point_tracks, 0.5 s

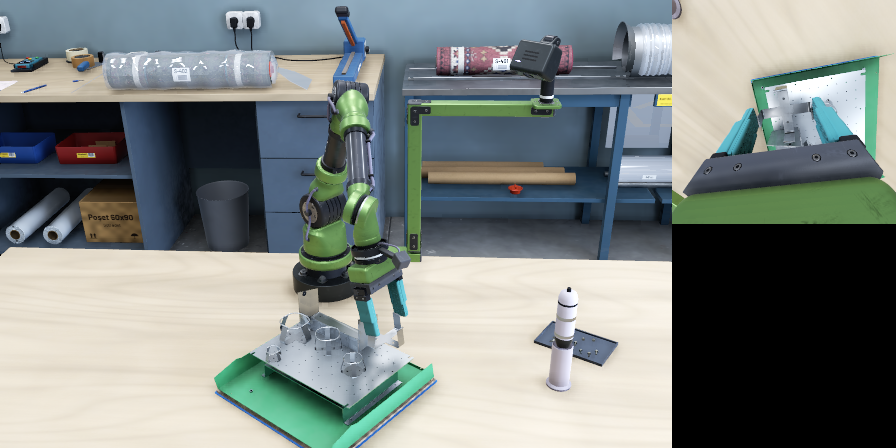R 95 180 1357, 23 94 25, -67 34 -66, 76. Camera 907, -4 -90 -42
0: (371.4, 259.3, 1.327)
1: (400.8, 307.6, 1.389)
2: (369.1, 329.4, 1.325)

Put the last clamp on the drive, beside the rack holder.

0: (371.0, 275.8, 1.343)
1: (398.5, 324.0, 1.401)
2: (370.4, 343.8, 1.344)
